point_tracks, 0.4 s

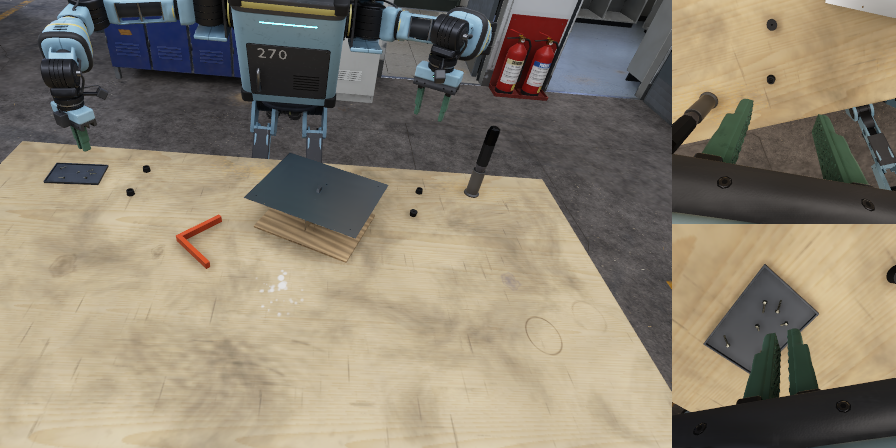R -705 -220 1266, -9 75 66, 85 41 -35, 9. L 249 -297 1208, -10 75 65, -89 -36 28, 56. Base. Camera 837, 10 -75 -65
0: (70.3, 104.7, 1.187)
1: (79.5, 142.4, 1.271)
2: (86.2, 146.0, 1.261)
10: (439.5, 67.7, 1.130)
11: (415.0, 107.6, 1.218)
12: (441.8, 115.8, 1.197)
base: (0.000, 0.000, 0.000)

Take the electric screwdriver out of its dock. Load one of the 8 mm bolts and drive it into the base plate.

0: (59.0, 123.3, 1.222)
1: (68.8, 158.7, 1.307)
2: (74.4, 162.8, 1.294)
10: (473.0, 68.5, 1.157)
11: (447.0, 107.3, 1.247)
12: (473.6, 115.5, 1.225)
